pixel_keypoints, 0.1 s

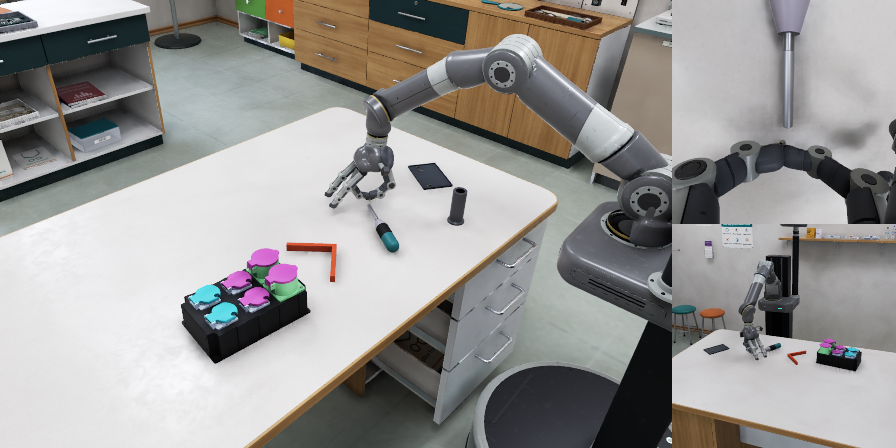R 94 -76 1660, -9 83 55, -97 5 -24, 0, tips 0 -11 158, 30 111 167, 0 6 160, -30 111 167. Base. Camera 915, 1 -82 -57

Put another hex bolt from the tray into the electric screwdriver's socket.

R534410500532465500526465500t500502499i500501499m500499500r500499500 B500500500
